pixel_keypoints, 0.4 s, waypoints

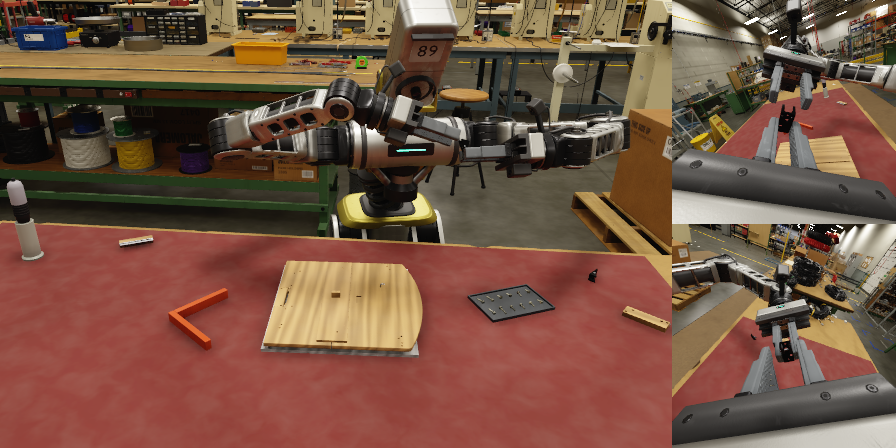R 209 -162 1007, 95 31 9, 12 -9 -99, 33. L 245 -128 1007, -99 6 -12, -12 9 99, 16. Base. Camera 628, 0 -91 -42

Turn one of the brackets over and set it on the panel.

R561341502617377502626367502 L691392500628398496633394504 B500500500
